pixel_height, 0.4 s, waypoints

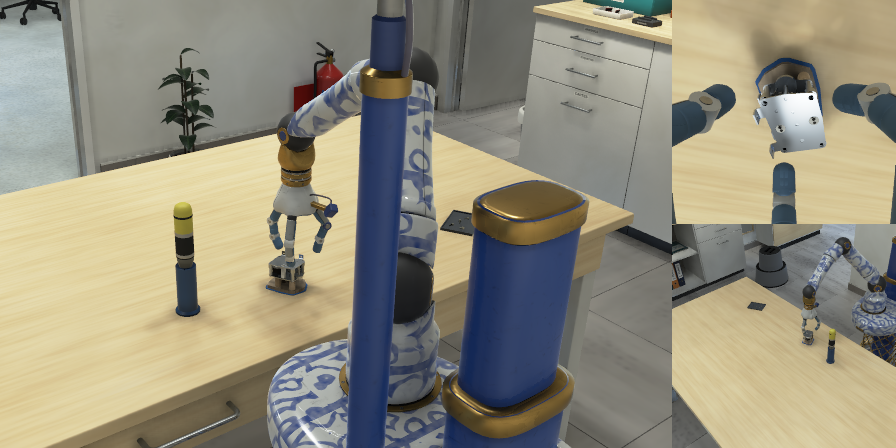R -58 796 1535, 0 100 0, -93 0 -36, 73, tips 0 -45 147, 39 22 147, -38 22 147. Base. Camera 884, 1 43 90, 100 -3 0

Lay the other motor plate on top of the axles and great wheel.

R293248088500563500505t500499500i502501500m497501500
